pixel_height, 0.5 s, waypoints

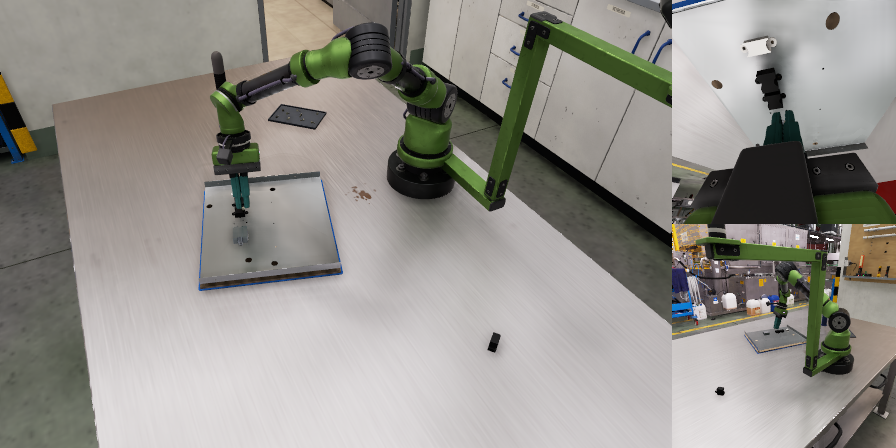R -201 691 834, 5 96 -27, 99 0 16, 6. Camera 752, 0 67 74, 100 0 0

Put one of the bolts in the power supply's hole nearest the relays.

R238212046488501499499
